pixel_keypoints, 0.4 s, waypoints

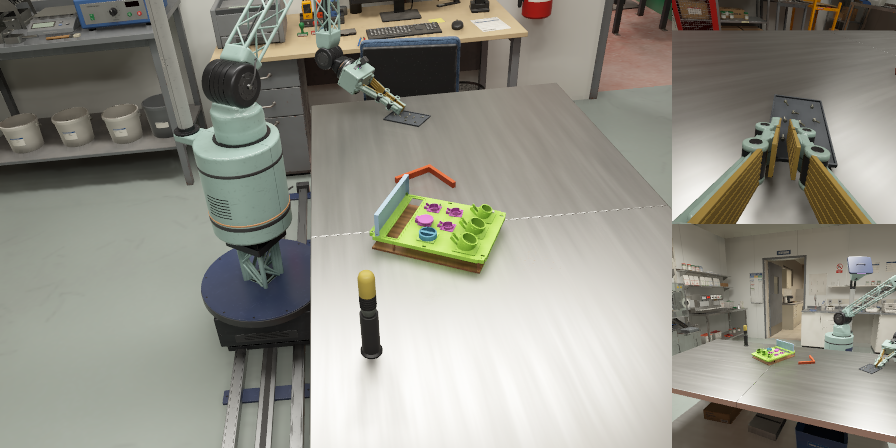R 232 -441 2215, 76 61 -20, -57 51 -65, 11. Base. Camera 1708, -9 -82 -57

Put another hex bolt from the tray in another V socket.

R536297499561323498559325501 B500500500
